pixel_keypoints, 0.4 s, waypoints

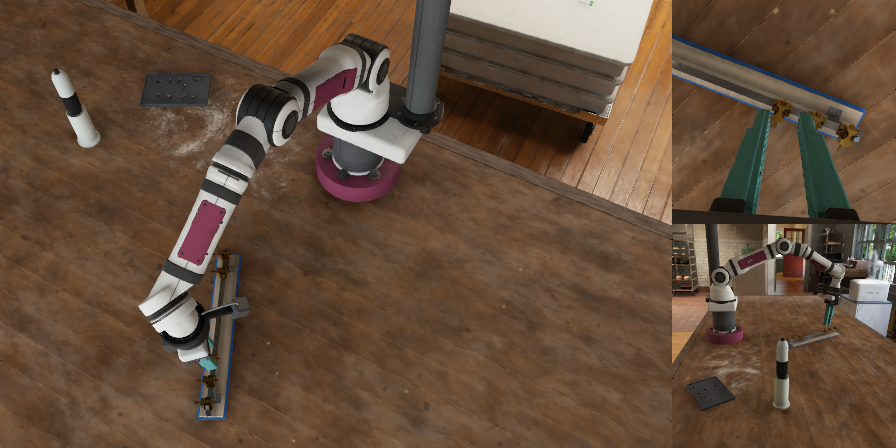R -205 210 1081, 5 43 90, 25 87 -43, 24. Camera 1848, -1 -55 -84

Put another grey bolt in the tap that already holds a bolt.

R351644521375671514372709509
